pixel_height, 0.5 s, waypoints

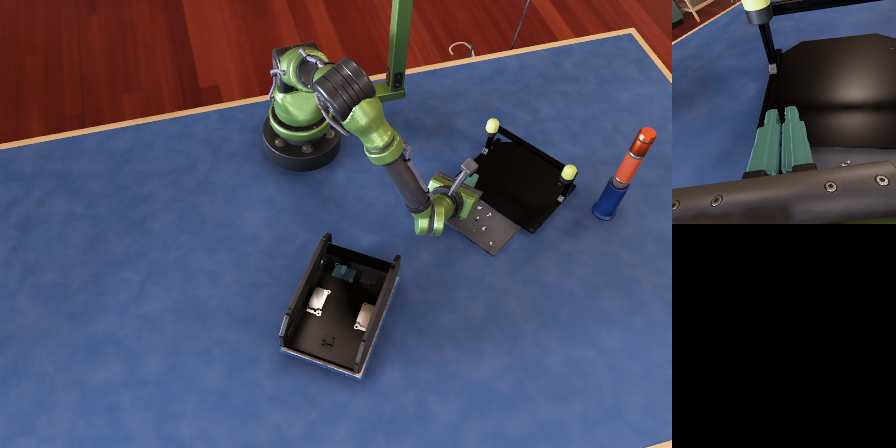R 274 1056 846, 49 44 75, 84 0 -54, 6. Camera 1086, 0 82 57, 100 0 0

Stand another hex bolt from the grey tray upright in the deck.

R468180028500500500497
